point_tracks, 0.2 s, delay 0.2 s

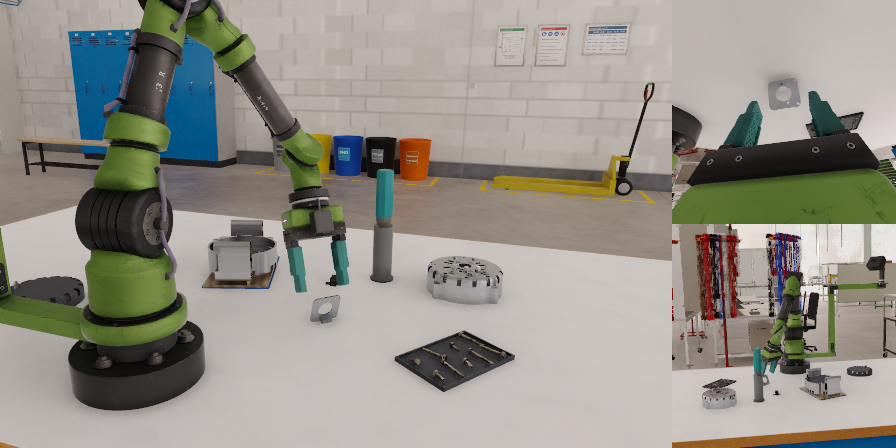R -23 96 856, 15 99 -6, 90 -11 43, 66. Camera 383, 1 -97 -26
0: (310.3, 209.4, 0.864)
1: (296.8, 284.6, 0.838)
2: (343.9, 276.5, 0.875)

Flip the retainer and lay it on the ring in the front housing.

0: (321.0, 212.1, 0.827)
1: (298.4, 287.4, 0.834)
2: (345.7, 279.3, 0.871)
